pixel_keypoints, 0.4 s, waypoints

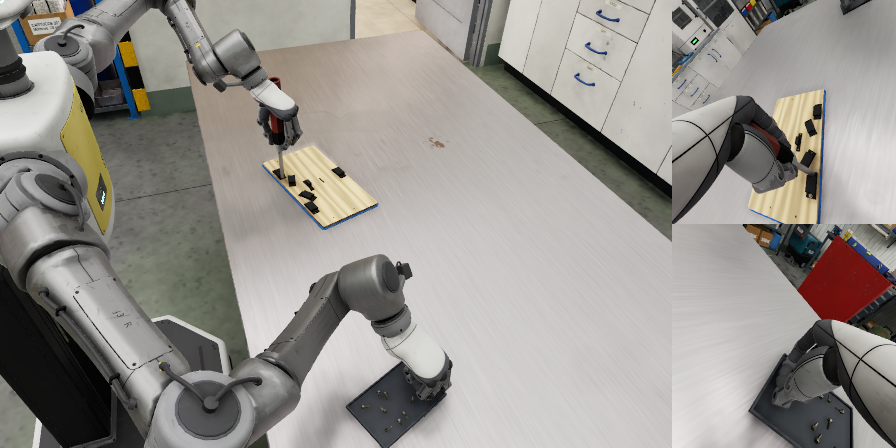R 151 279 865, 3 72 69, 74 45 -50, 0, tips 19 45 122, 20 57 123, 7 48 69, -11 46 62. L -141 -202 1219, -4 73 68, -92 -29 25, 19, tips 15 -31 133, 20 -67 135, 4 -66 133, -11 -46 60. Base. Camera 794, 0 -74 -67

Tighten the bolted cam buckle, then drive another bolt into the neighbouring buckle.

R592680502580731502589741502t498505498i500496499m500500500r500499500 L440312503437376500447380503t496457478i502526489m501515493r500501501 B500499500
